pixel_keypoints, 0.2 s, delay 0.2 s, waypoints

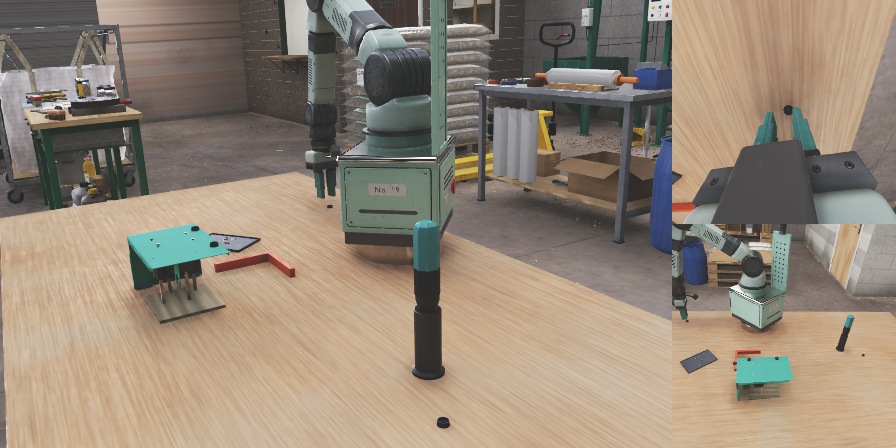R -28 -89 1809, 6 96 28, 83 -20 52, 25. Camera 479, -5 -96 -29

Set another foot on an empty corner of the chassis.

R489402505485465506498461505
